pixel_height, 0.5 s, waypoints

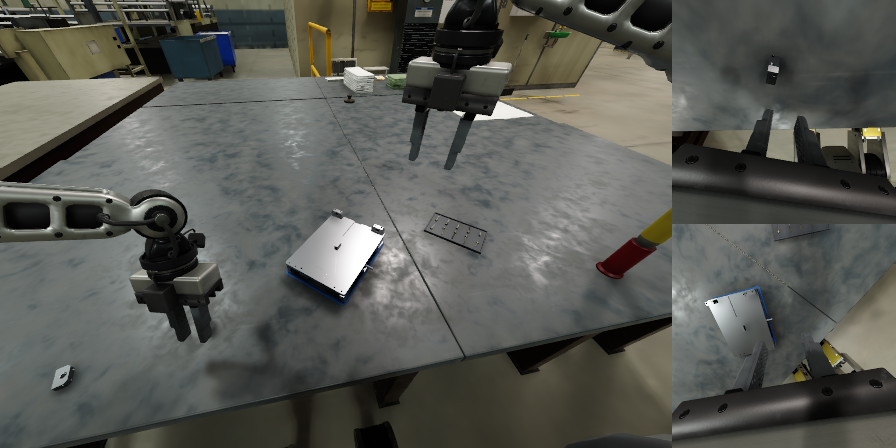R 149 166 339, 0 100 0, 85 0 -53, 44. L -238 399 167, 4 92 -39, 99 -8 -8, 28. Base. Head -10 42. Camera 459, 0 67 74, 100 0 0

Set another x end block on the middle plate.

R431155292 L198303061488504509501 B500500500
